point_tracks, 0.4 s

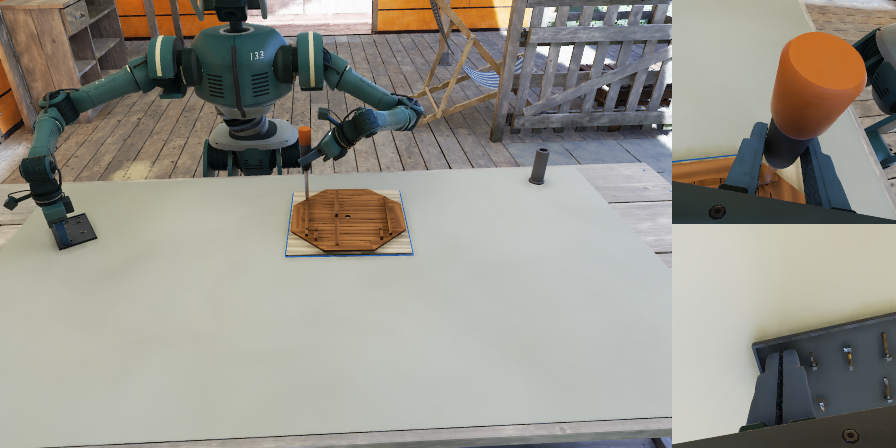R -717 41 1363, 2 83 56, -56 -45 70, 2. L -83 -181 1421, -76 36 54, 30 -54 79, 29. Base. Camera 793, -1 -83 -55
0: (48.7, 199.5, 1.296)
1: (64.4, 240.4, 1.355)
2: (62.8, 236.5, 1.370)
10: (338.4, 137.6, 1.356)
11: (308.1, 153.4, 1.440)
12: (301.9, 161.1, 1.401)
base: (0.000, 0.000, 0.000)

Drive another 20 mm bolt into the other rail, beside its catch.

0: (48.6, 199.8, 1.296)
1: (64.3, 240.5, 1.355)
2: (62.8, 236.9, 1.369)
10: (338.8, 138.1, 1.360)
11: (306.9, 156.4, 1.432)
12: (304.3, 159.5, 1.416)
